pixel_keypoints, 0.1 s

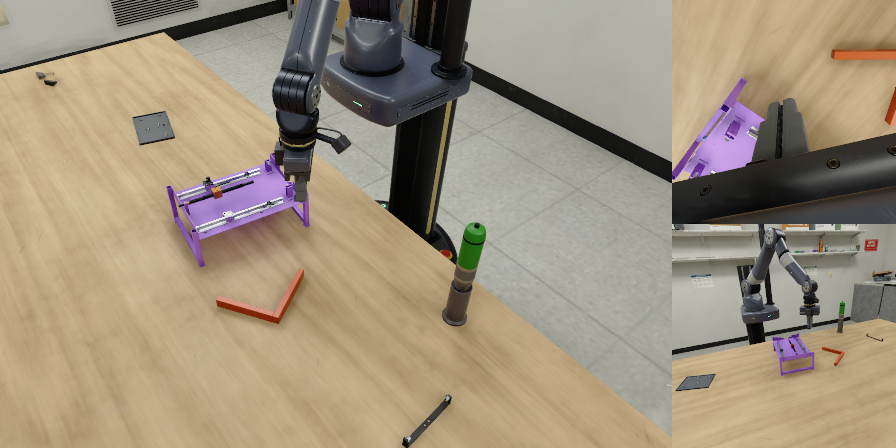R -69 -61 1089, 0 74 67, -4 67 -74, 2. Base. Camera 842, 1 -74 -67

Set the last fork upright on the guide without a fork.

R443382506446452503447460508
